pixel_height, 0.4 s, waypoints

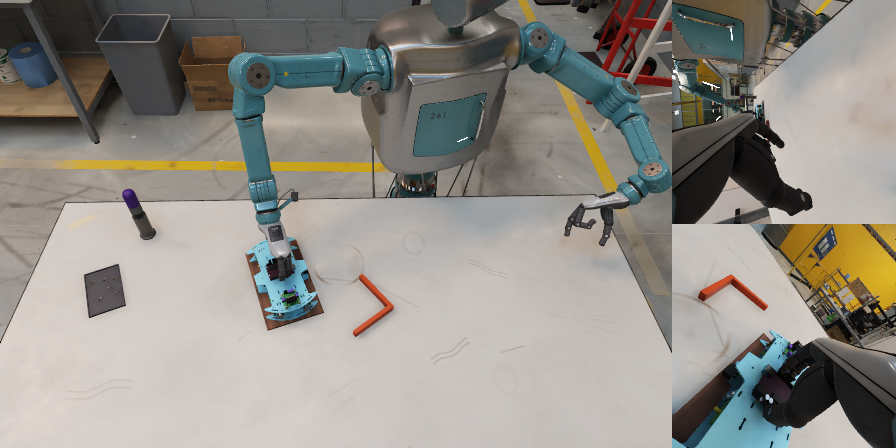R -157 1077 749, -7 100 -5, 34 -3 -94, 46, tips 15 17 124, 21 78 125, 4 79 125. L 665 1030 806, -23 76 -60, 93 0 -36, 50, tips 15 -2 124, 15 -91 125, 7 -44 74. Base. Camera 1148, -1 77 64, 100 1 0

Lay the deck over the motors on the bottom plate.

R280265071501500499486t500510498i500493499m500496499 L584235118501499501501t500500500i500501500m500500500 B500499500
